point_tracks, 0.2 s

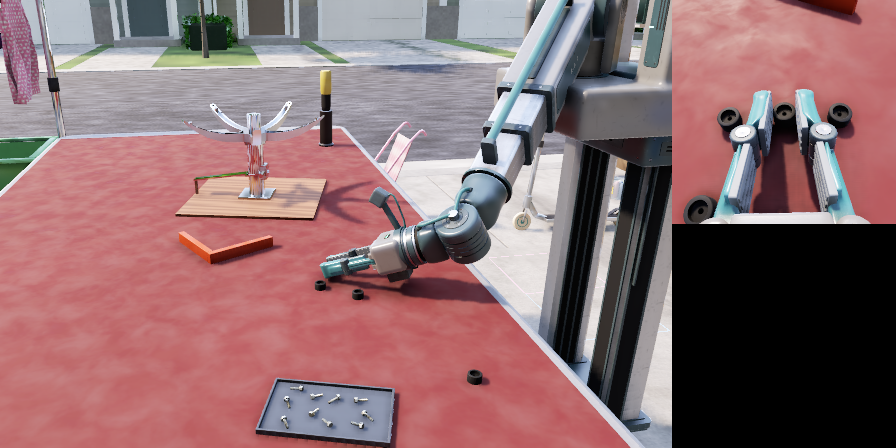R -4 70 1017, -87 24 42, 33 -34 88, 18. Base. Camera 456, 0 -93 -36
0: (397.7, 248.7, 0.966)
1: (328.9, 269.2, 1.000)
2: (336.4, 260.3, 1.033)
base: (0.000, 0.000, 0.000)

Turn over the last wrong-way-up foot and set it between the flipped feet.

0: (397.7, 250.5, 0.967)
1: (329.4, 270.2, 1.003)
2: (336.0, 262.4, 1.032)
